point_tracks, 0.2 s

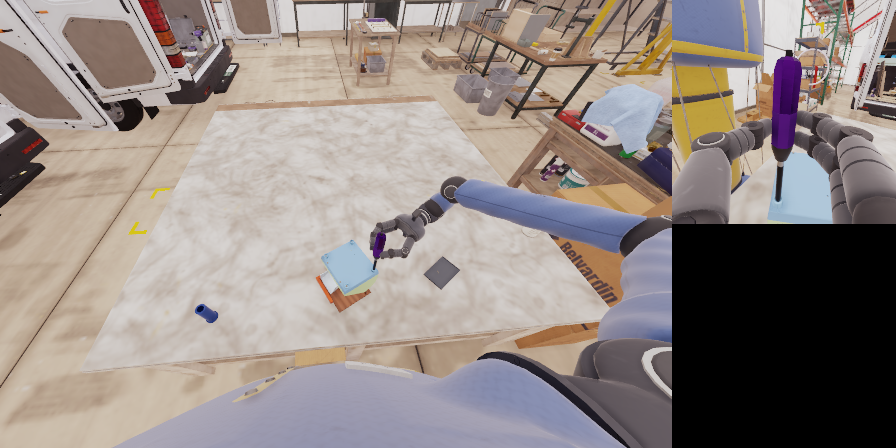R 141 78 718, -80 51 -32, -60 -63 50, 24, tips 0 -24 176, 15 22 178, -15 22 177. Base. Head -4 51. Camera 952, 0 -62 -78
0: (405.2, 228.1, 0.756)
1: (383.7, 252.1, 0.707)
2: (374.3, 242.8, 0.728)
3: (0.000, -0.024, 0.176)
4: (0.015, 0.022, 0.178)
5: (-0.015, 0.022, 0.177)
base: (0.000, 0.000, 0.000)
head: (-0.066, 0.896)

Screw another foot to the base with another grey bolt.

0: (405.2, 228.2, 0.756)
1: (382.1, 250.5, 0.711)
2: (375.8, 244.3, 0.725)
3: (0.000, 0.005, 0.163)
4: (0.015, 0.000, 0.169)
5: (-0.015, -0.002, 0.167)
